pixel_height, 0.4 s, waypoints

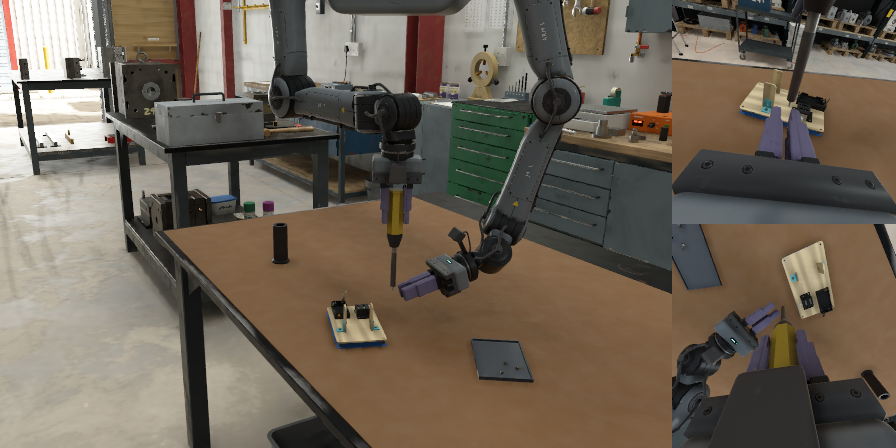R 121 354 1214, 0 100 0, -100 0 5, 32. L 151 518 1219, -91 29 -29, -31 0 95, 11. Base. Camera 594, 0 29 96, 100 -1 0

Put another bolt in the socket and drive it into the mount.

R372227216500469500468 L396301070505485488500 B500500500
